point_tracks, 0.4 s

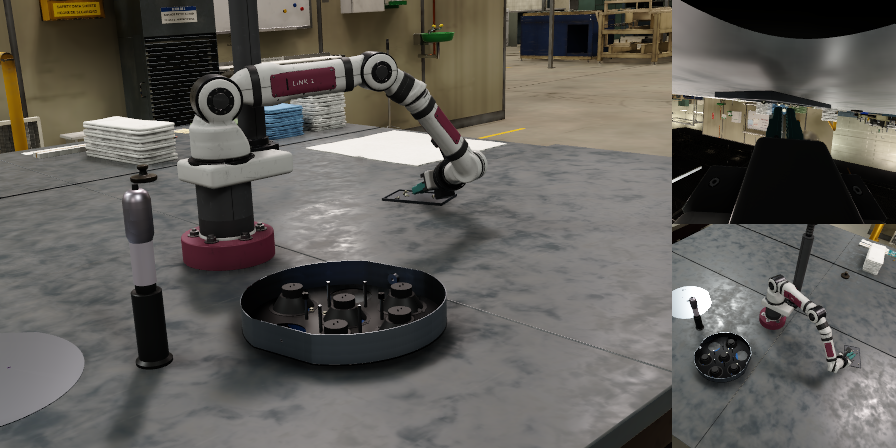R 193 -80 1780, -31 15 94, -93 14 -33, 6. Camera 435, -5 -96 -27
0: (441.6, 177.7, 1.667)
1: (423.9, 187.7, 1.784)
2: (413.7, 189.1, 1.776)

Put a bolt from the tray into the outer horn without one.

0: (439.0, 160.4, 1.594)
1: (423.5, 176.8, 1.710)
2: (413.8, 179.0, 1.702)
